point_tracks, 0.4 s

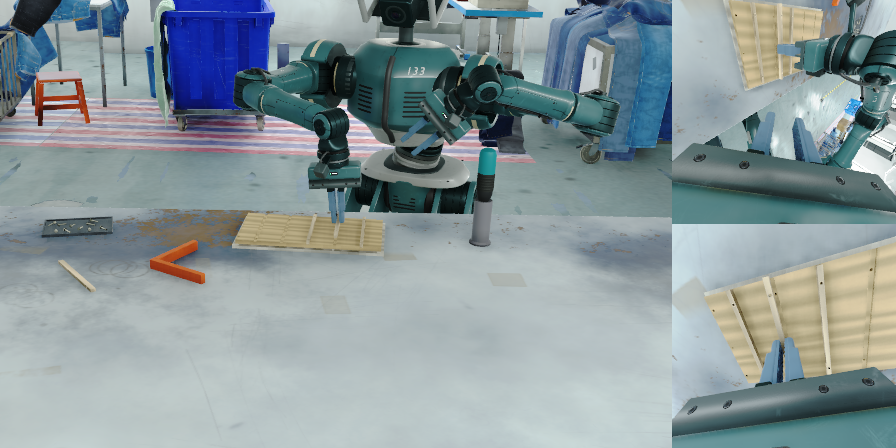R 4 -16 1907, 7 93 36, -99 4 10, 5. L 165 -174 1894, -68 54 49, -63 -78 0, 26. Base. Camera 705, 3 -94 -35
0: (333.2, 163.2, 1.865)
1: (342.7, 215.5, 1.906)
2: (331.3, 215.9, 1.908)
10: (452.2, 108.9, 1.835)
11: (404.4, 134.3, 1.894)
12: (417.7, 150.9, 1.894)
base: (0.000, 0.000, 0.000)

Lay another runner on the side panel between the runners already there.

0: (333.0, 168.4, 1.869)
1: (341.6, 220.6, 1.911)
2: (332.3, 221.0, 1.913)
10: (452.1, 109.1, 1.835)
11: (404.2, 134.5, 1.894)
12: (417.5, 151.1, 1.894)
